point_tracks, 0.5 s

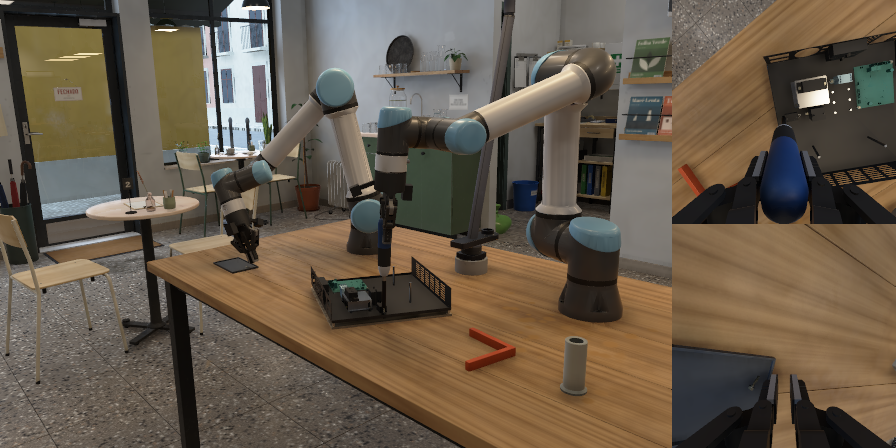R -278 103 1923, 36 93 -5, 71 -31 -63, 12. L 122 20 1416, -5 97 22, -3 -22 97, 32. Camera 567, -3 -97 -22
0: (237.8, 220.3, 1.929)
1: (247.7, 255.5, 1.933)
2: (253.7, 252.8, 1.913)
10: (389.0, 182.1, 1.390)
11: (384.3, 228.6, 1.442)
12: (386.7, 233.6, 1.391)

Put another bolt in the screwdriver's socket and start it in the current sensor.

0: (237.7, 220.3, 1.929)
1: (247.6, 255.5, 1.933)
2: (253.6, 252.8, 1.913)
10: (389.1, 184.0, 1.390)
11: (385.1, 231.9, 1.427)
12: (386.0, 233.9, 1.407)
